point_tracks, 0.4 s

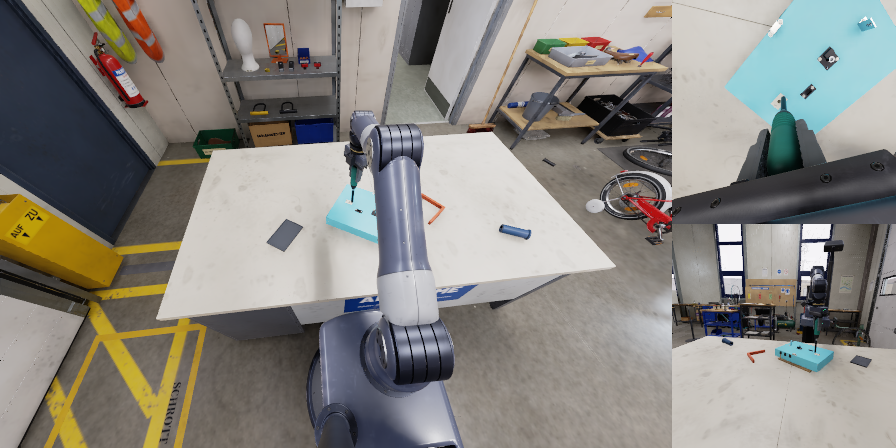R 76 -191 899, -4 61 79, 58 66 -48, 31. Base. Head -6 54. Camera 842, 0 -59 -81
0: (357.6, 149.4, 0.804)
1: (350.1, 171.9, 0.911)
2: (357.9, 178.9, 0.887)
base: (0.000, 0.000, 0.000)
head: (-0.103, 0.941)

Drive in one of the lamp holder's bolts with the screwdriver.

0: (357.7, 150.0, 0.806)
1: (351.0, 173.1, 0.911)
2: (357.3, 178.7, 0.891)
